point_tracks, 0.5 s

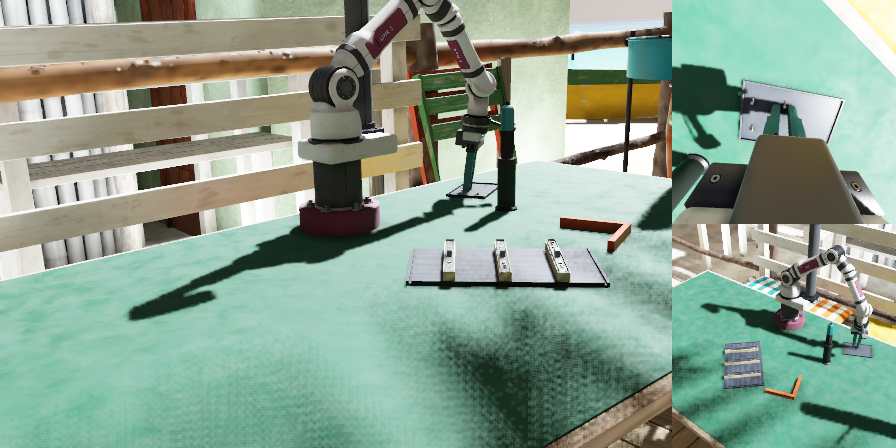R 324 -95 1732, -7 95 31, 38 -26 89, 11. Camera 396, -5 -96 -26
0: (472.9, 136.5, 1.694)
1: (465.2, 185.9, 1.718)
2: (467.9, 183.2, 1.746)

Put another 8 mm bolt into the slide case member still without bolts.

0: (472.8, 136.6, 1.695)
1: (465.6, 185.5, 1.724)
2: (467.4, 183.7, 1.742)
